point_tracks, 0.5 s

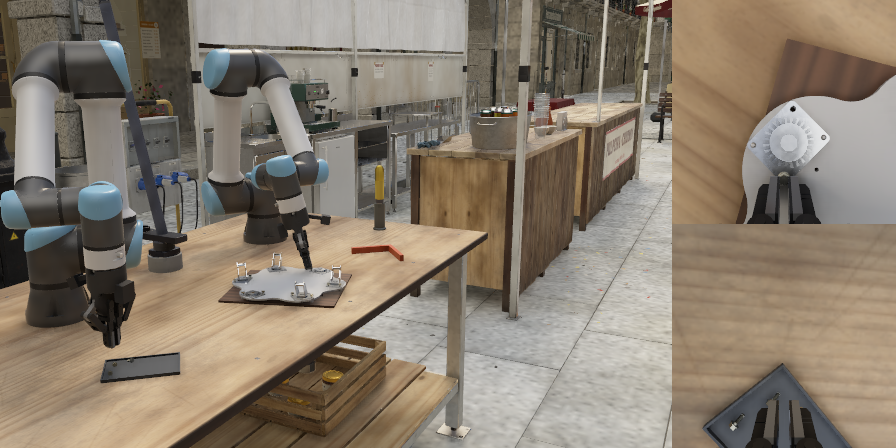R -445 219 1343, -2 95 30, 43 -26 86, 7. L -82 101 1899, 25 94 23, 8 22 -97, 6. Camera 576, -2 -97 -23
0: (105.9, 277.2, 1.307)
1: (105.8, 336.1, 1.331)
2: (115.6, 330.6, 1.355)
10: (294.5, 218.7, 1.871)
11: (305.8, 260.2, 1.887)
12: (305.5, 257.7, 1.911)

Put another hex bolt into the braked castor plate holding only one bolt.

0: (106.4, 281.6, 1.308)
1: (103.3, 339.0, 1.337)
2: (118.1, 336.1, 1.351)
10: (294.5, 218.7, 1.871)
11: (305.8, 259.9, 1.889)
12: (305.5, 258.0, 1.909)
